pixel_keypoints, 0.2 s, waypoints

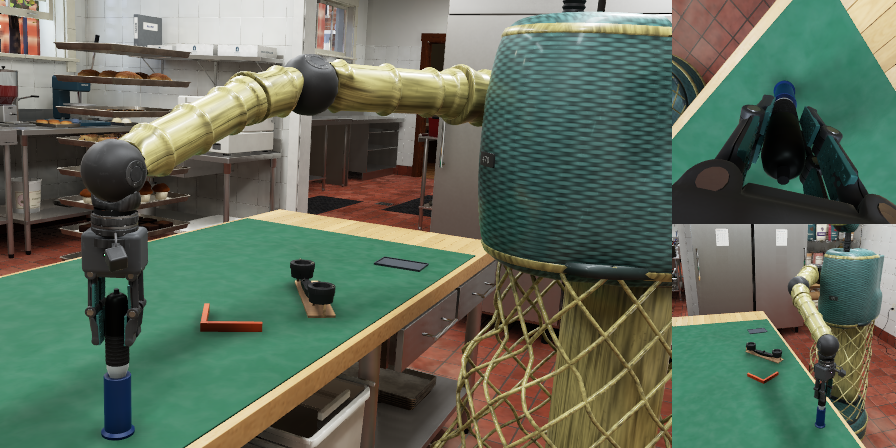R -319 151 975, -6 97 22, -100 -5 -5, 32. Base. Camera 523, 5 -98 -20

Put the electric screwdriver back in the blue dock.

R280533500297653499268650500 B500500500
